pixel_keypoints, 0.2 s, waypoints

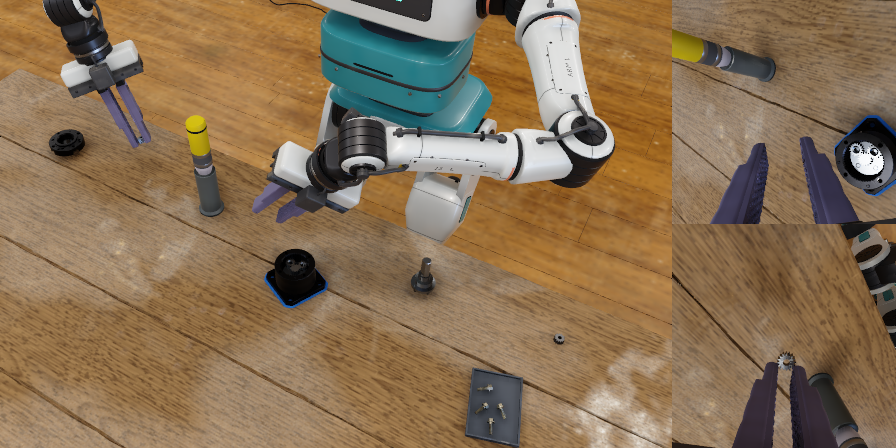R -364 -161 1255, 28 76 59, 93 -37 4, 13. L -103 -24 1078, -53 29 80, 83 37 41, 32. Base. Camera 945, 0 -67 -74

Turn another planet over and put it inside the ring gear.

R265257471300351461312339461 L475437493438457491412450478 B500500500
